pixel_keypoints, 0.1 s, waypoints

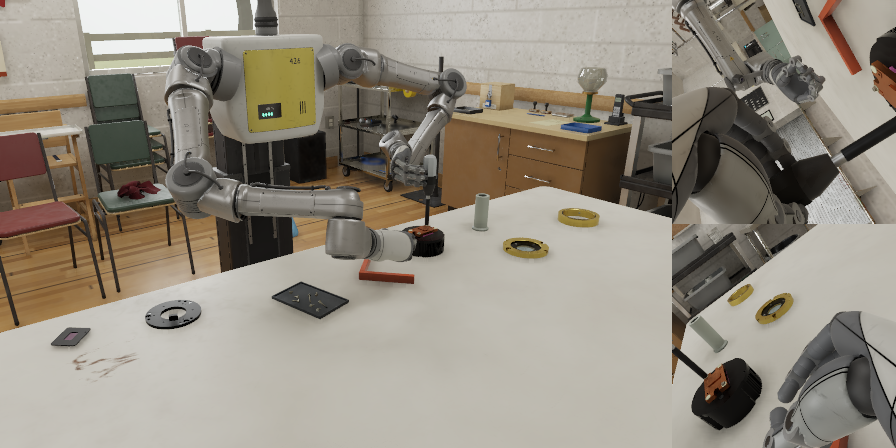R 135 45 1289, 4 9 100, 99 10 -5, 0, tips 18 40 123, 19 62 124, 7 47 80, -11 44 71. L 242 -121 1455, 70 34 -63, 71 -28 64, 27, tips 15 -27 134, 24 -71 135, 6 -70 135, -11 -70 131. Base. Camera 583, -2 -94 -35

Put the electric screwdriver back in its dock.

R560523499551526499562528499t500500499i500499500m500500499r500500500 L555410498593426495586430502t501469490i499515495m500509496r500504499 B500501500
